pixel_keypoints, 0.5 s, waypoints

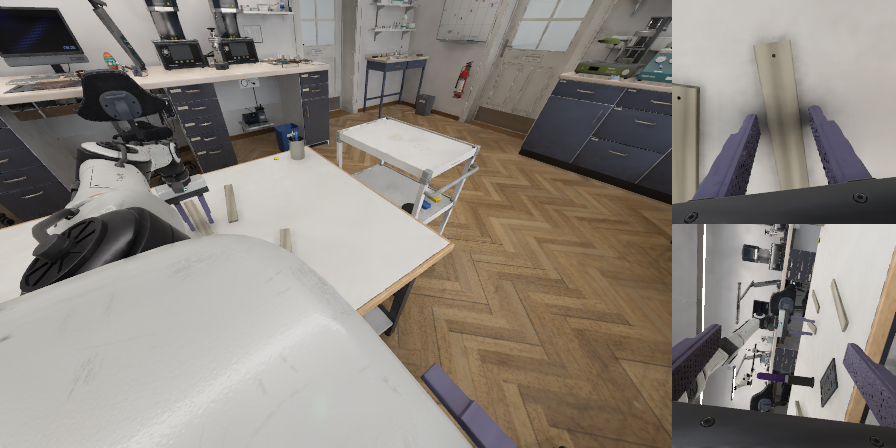R 112 225 297, -57 -55 61, 0 74 67, 128. L -478 -3 796, 0 74 67, -76 43 -49, 52. Base. Head 55 42. Camera 1305, 0 -74 -67

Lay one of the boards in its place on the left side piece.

L351456500358502506373493495 B500500500
